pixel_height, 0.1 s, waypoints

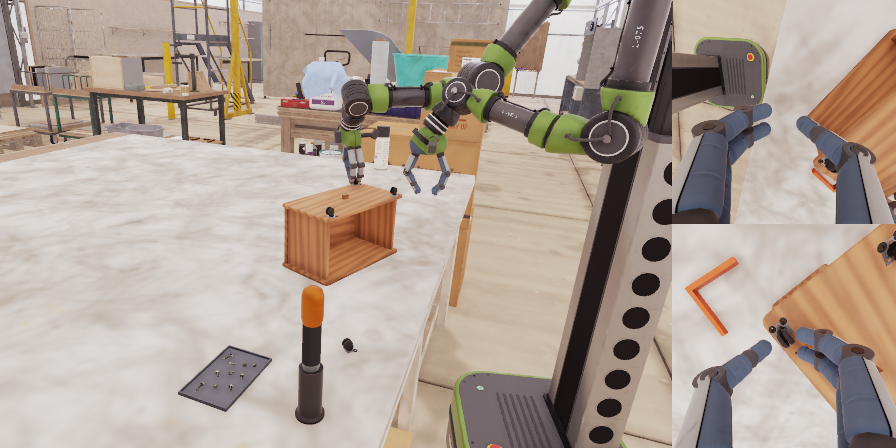R 63 363 1363, 11 99 -2, 29 -5 -96, 26, tips 0 -22 145, 12 21 147, -12 21 147. L 243 338 1177, 5 100 -7, -99 6 15, 26, tips 0 22 145, 12 -21 146, -12 -21 147. Base. Camera 565, 1 35 94, 100 -4 0

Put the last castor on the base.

R352167226498500500501t500500500i500500500m500500500 L425187227500500499501t500500500i500501500m500500500 B500500500
